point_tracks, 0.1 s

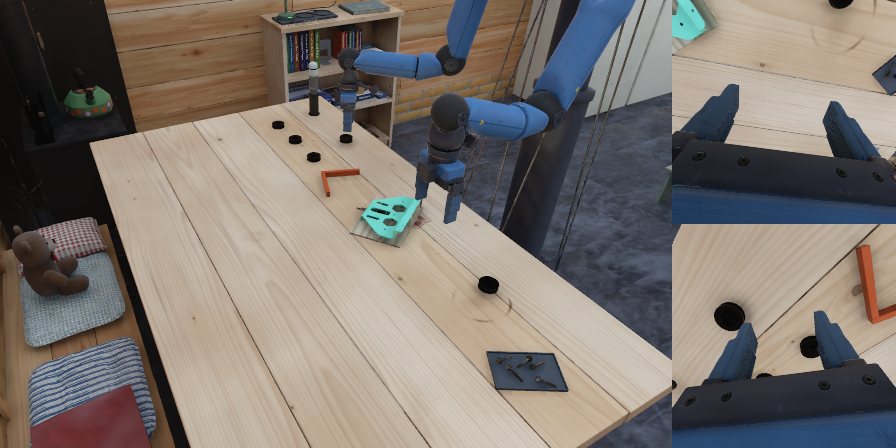R 43 -350 1755, 0 81 59, -10 59 -80, 64. L 224 -42 1134, -1 80 59, 48 53 -70, 94. Base. Camera 891, 1 -80 -60
0: (348.0, 89.4, 1.684)
1: (348.3, 117.6, 1.788)
2: (346.3, 127.8, 1.721)
10: (441.6, 157.3, 1.062)
11: (450.5, 217.4, 1.094)
12: (419.1, 192.0, 1.174)
base: (0.000, 0.000, 0.000)

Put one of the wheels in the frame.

0: (347.6, 91.9, 1.733)
1: (349.0, 119.2, 1.837)
2: (344.3, 129.1, 1.771)
10: (441.5, 157.3, 1.062)
11: (450.4, 217.4, 1.094)
12: (419.0, 192.1, 1.174)
